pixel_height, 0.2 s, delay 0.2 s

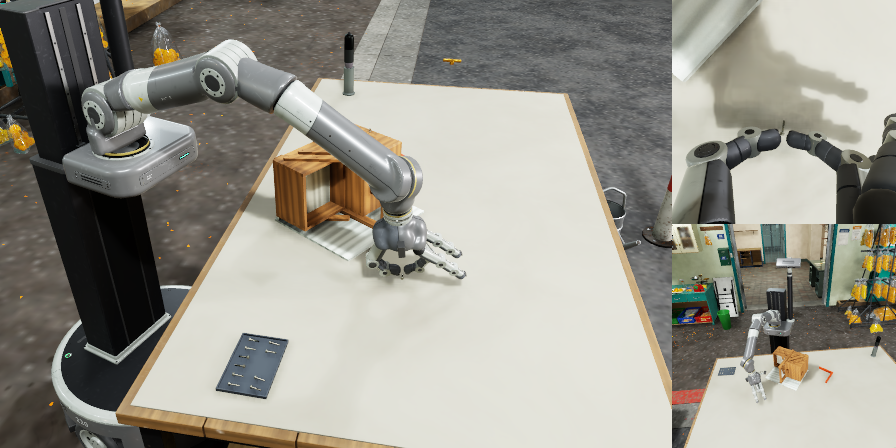R 148 836 1074, 12 97 20, 99 -12 -2, 6, tips 0 -16 157, 30 125 156, 0 13 160, -30 125 157. Base. Camera 855, 0 55 84, 100 0 0

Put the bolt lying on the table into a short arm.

R401275011t500500500i500500500m500500500r500500500 B500500500
